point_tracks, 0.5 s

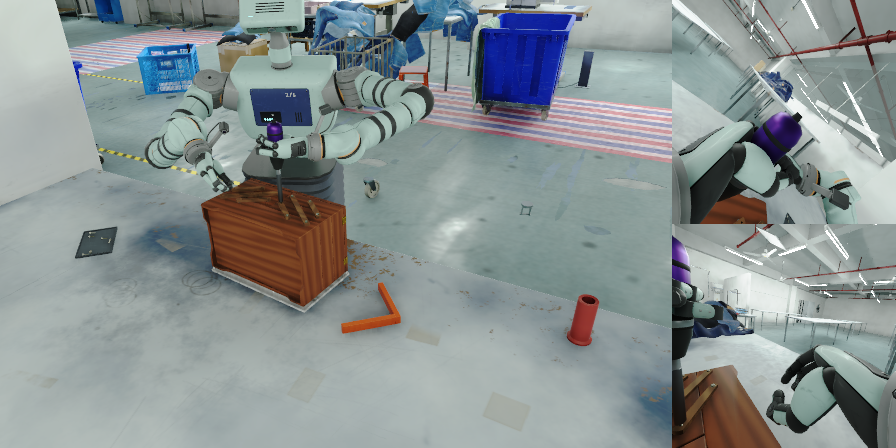R -238 -75 1159, 67 73 12, -10 25 -96, 4, tips 15 27 91, 15 52 92, 5 36 62. L -178 -189 1161, -90 -25 37, 44 -48 76, 0, tips 11 -37 96, 17 -27 98, 5 -37 68. Base. Camera 750, -4 -87 -49
0: (191.8, 150.1, 1.144)
1: (230.9, 189.0, 1.171)
2: (227.7, 191.0, 1.147)
3: (0.015, 0.027, 0.091)
4: (0.015, 0.052, 0.092)
5: (0.005, 0.036, 0.062)
10: (302.5, 149.7, 1.117)
11: (258.6, 137.6, 1.169)
12: (253.7, 140.7, 1.154)
13: (0.011, -0.037, 0.096)
14: (0.017, -0.027, 0.098)
15: (0.005, -0.037, 0.068)
base: (0.000, 0.000, 0.000)

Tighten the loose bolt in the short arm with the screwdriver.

0: (191.8, 150.1, 1.144)
1: (230.9, 188.9, 1.171)
2: (227.7, 190.9, 1.147)
3: (0.015, 0.028, 0.091)
10: (302.7, 150.2, 1.117)
11: (258.8, 137.8, 1.169)
12: (253.8, 141.0, 1.154)
13: (0.025, -0.052, 0.090)
14: (0.021, -0.009, 0.083)
15: (0.005, -0.036, 0.062)
